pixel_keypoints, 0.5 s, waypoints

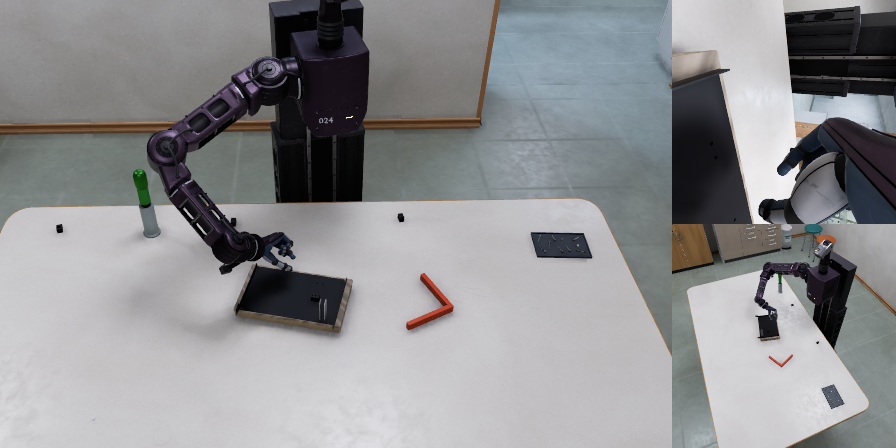R -116 94 1769, 71 57 40, 13 -67 73, 15, tips 13 20 105, 12 59 106, 5 37 62, -8 34 55, -18 33 50. Base. Camera 1328, 1 -75 -66

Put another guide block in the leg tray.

R375462574411505573412489575t500498500i500501499m500500500r500500500l500500500
